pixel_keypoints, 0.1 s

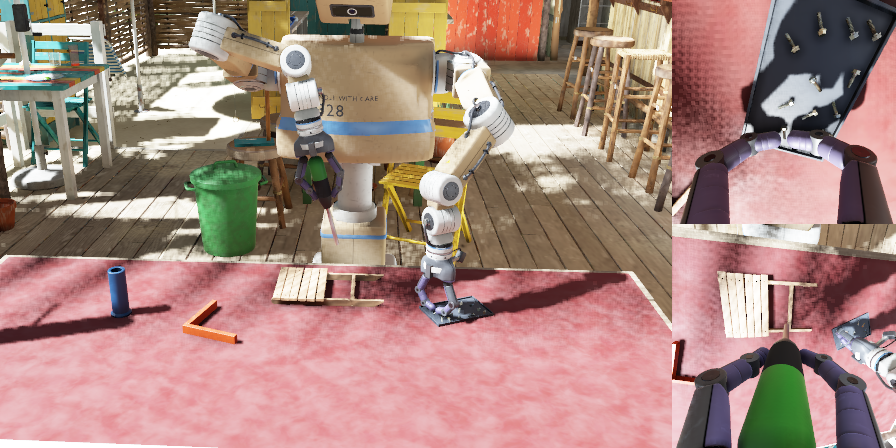R -28 -72 1683, 19 91 35, 98 -16 -12, 28, tips 0 -23 146, 0 22 146. L 233 208 1689, -1 93 37, 66 28 -69, 5, tips 0 11 130, 0 -10 131. Base. Camera 828, 0 -93 -37

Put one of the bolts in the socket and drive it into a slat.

R477379500480454499494450500t500527488i500459475 L600563501602636499592628502t500500500i500500500 B500500500
